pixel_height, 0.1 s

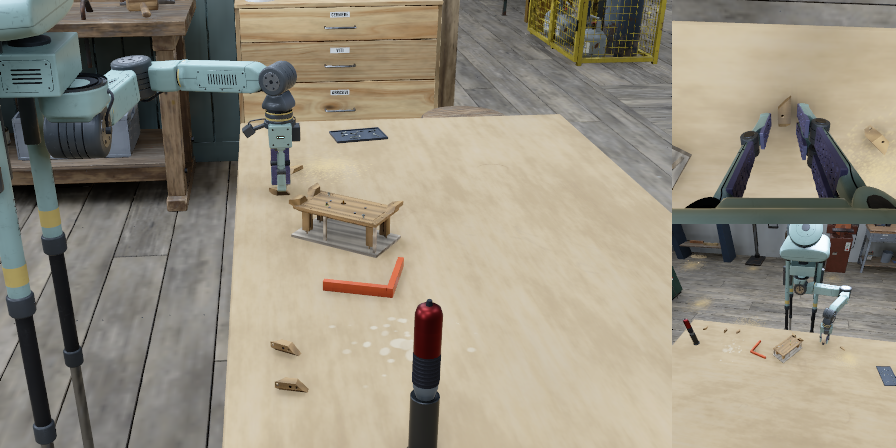R -131 725 1875, 0 100 0, -11 0 99, 33. Base. Camera 760, 0 41 91, 100 0 0

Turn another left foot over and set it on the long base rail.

R280184024500501500494 B500500500
